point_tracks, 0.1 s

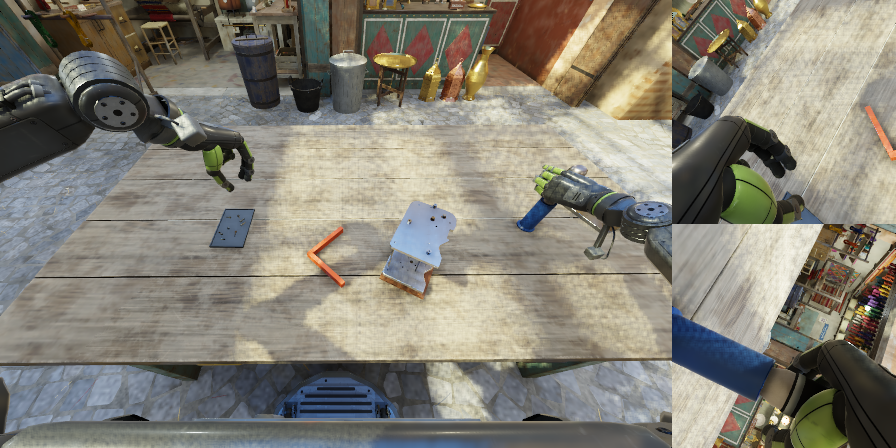R 595 -104 650, 48 -40 78, -86 -36 35, 34, tips 15 22 124, 21 70 125, 4 72 125, -12 70 122, -28 90 109. L -199 -89 478, 0 64 77, -50 66 -56, 24, tips 15 -27 124, 24 -66 125, 7 -67 125, -10 -40 66, -21 -39 60. Base. Head 0 50. Camera 563, 0 -64 -77
0: (565.1, 198.6, 0.557)
1: (565.2, 187.8, 0.641)
2: (541.7, 181.8, 0.660)
3: (0.015, 0.022, 0.124)
4: (0.021, 0.070, 0.125)
5: (0.004, 0.072, 0.125)
6: (-0.012, 0.070, 0.122)
7: (-0.028, 0.090, 0.109)
10: (212.2, 120.6, 0.386)
11: (227.4, 185.1, 0.466)
12: (243.6, 172.7, 0.490)
13: (0.015, -0.027, 0.124)
14: (0.024, -0.066, 0.125)
15: (0.007, -0.067, 0.125)
16: (-0.010, -0.040, 0.066)
17: (-0.021, -0.039, 0.060)
base: (0.000, 0.000, 0.000)
head: (0.001, 0.872)

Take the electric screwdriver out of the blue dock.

0: (565.1, 198.7, 0.557)
1: (563.7, 187.4, 0.642)
2: (543.1, 182.2, 0.659)
3: (0.015, 0.026, 0.124)
4: (0.021, 0.066, 0.125)
5: (0.004, 0.068, 0.125)
6: (-0.012, 0.064, 0.122)
10: (212.3, 120.6, 0.386)
11: (227.4, 185.1, 0.466)
12: (243.8, 172.6, 0.491)
14: (0.024, -0.067, 0.125)
16: (-0.010, -0.040, 0.065)
17: (-0.021, -0.039, 0.059)
